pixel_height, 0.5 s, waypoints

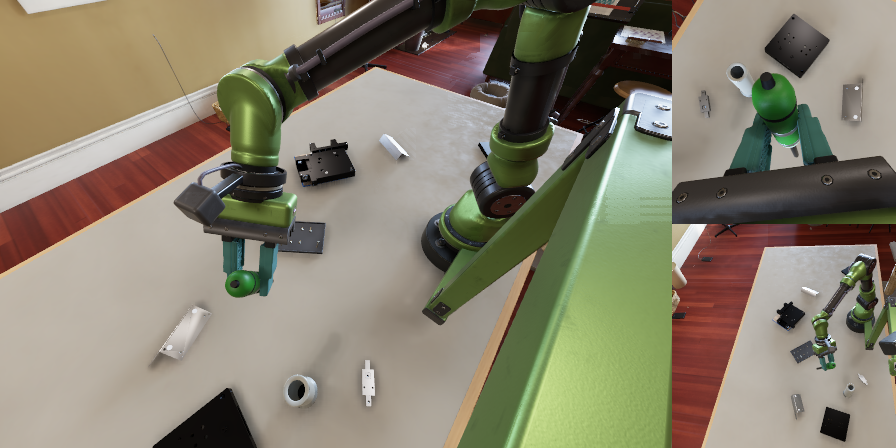R -114 302 128, -16 83 -53, -99 -13 9, 31. Camera 537, 0 81 59, 100 0 0

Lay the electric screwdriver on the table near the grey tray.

R240225155565488504469
